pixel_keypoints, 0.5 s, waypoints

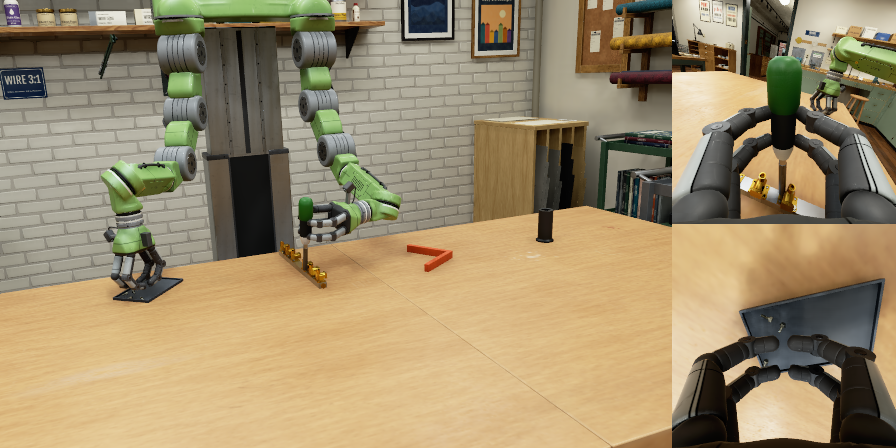R -454 149 1367, 10 97 22, 47 -24 85, 7, tips 18 -12 130, 18 12 130, -18 12 131, -18 -12 131. L -69 6 1404, -79 22 -58, -61 -34 71, 21, tips 19 18 145, 18 -19 145, -18 -19 145, -18 18 145. Base. Camera 1242, -5 -97 -25

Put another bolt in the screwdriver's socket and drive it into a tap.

R298520500303595502310591498t500500500i500500500m500500500r500499500 L512482486470497483476505491t500469483i499543473m499543474r499455470 B500500500
